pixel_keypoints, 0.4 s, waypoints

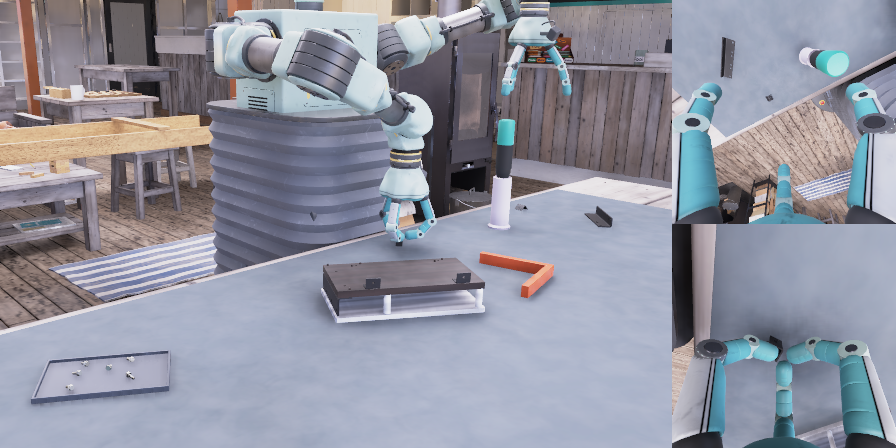R 130 34 1311, -1 96 26, 54 23 -81, 11, tips 0 -16 130, 11 6 128, -11 6 128. L 419 -297 1460, -1 96 27, -74 17 -65, 142, tips 0 82 147, 71 -41 147, -71 -41 147. Base. Camera 389, 1 -96 -26

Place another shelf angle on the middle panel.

R573435506567522503574526509t500505499i495497499m505498499 L694211500668298500708295500
